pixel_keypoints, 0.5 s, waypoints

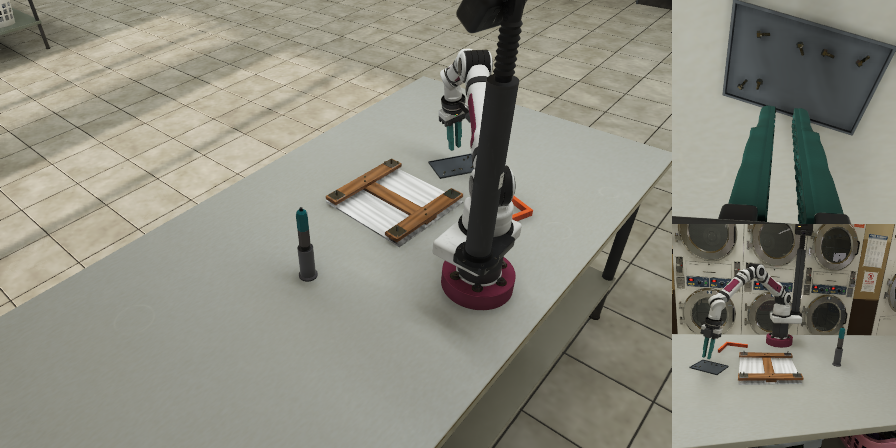R 368 -246 1730, 18 68 71, -89 41 -17, 13. Camera 975, -5 -78 -62

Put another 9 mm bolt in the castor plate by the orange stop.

R633337504633385503622385507
